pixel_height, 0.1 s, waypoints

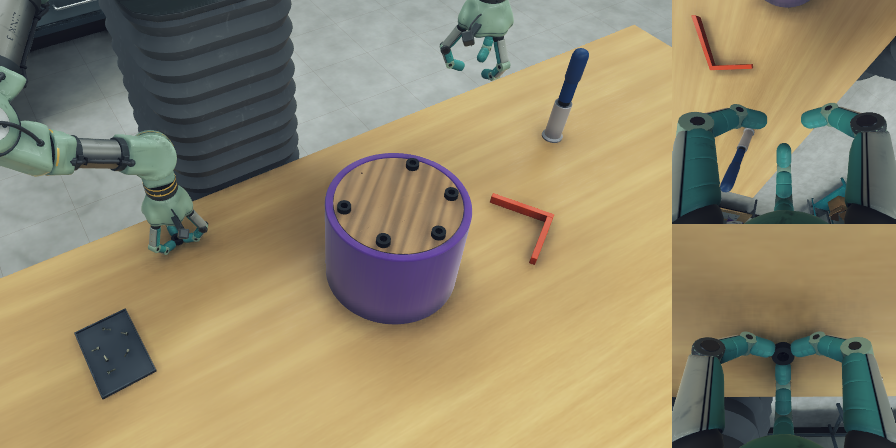R -317 973 789, 0 100 0, -100 0 -1, 20, tips 0 -20 131, 16 8 132, -15 7 132. L 264 688 975, 0 100 0, -100 0 -1, 42, tips 0 29 133, 25 -14 132, -25 -15 133. Base. Camera 973, 0 76 65, 100 0 0

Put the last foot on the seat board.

R183227040500500500485t500501499i495498497m504499497 L474068284499500501500t500499499i500500500m500500500 B500500500
